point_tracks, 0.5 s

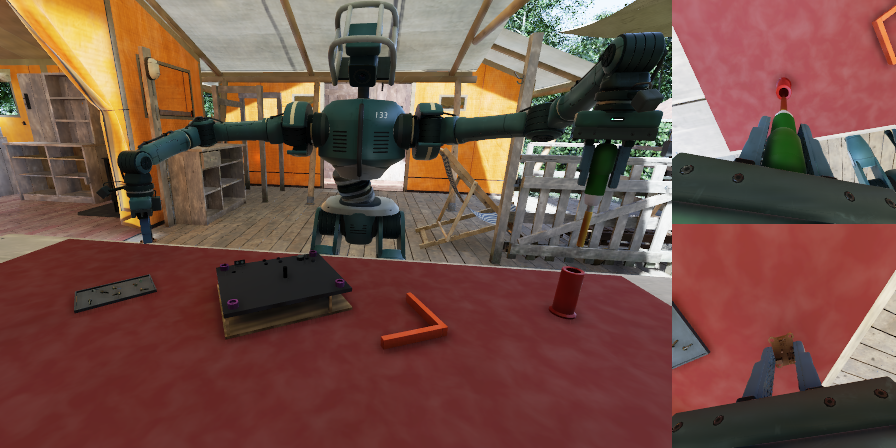R -532 37 874, -2 96 29, -46 -27 85, 24. L 487 -82 575, -1 95 31, -85 -17 50, 34. Base. Camera 370, 2 -95 -30
0: (139.8, 194.5, 0.839)
1: (146.3, 238.7, 0.855)
2: (147.2, 233.9, 0.893)
10: (615.6, 110.5, 0.539)
11: (578.7, 177.7, 0.589)
12: (615.9, 180.6, 0.562)
base: (0.000, 0.000, 0.000)

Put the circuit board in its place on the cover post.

0: (167.8, 193.6, 0.804)
1: (180.3, 237.8, 0.835)
2: (168.5, 236.1, 0.846)
10: (615.6, 109.9, 0.539)
11: (590.1, 178.1, 0.580)
12: (603.8, 179.1, 0.570)
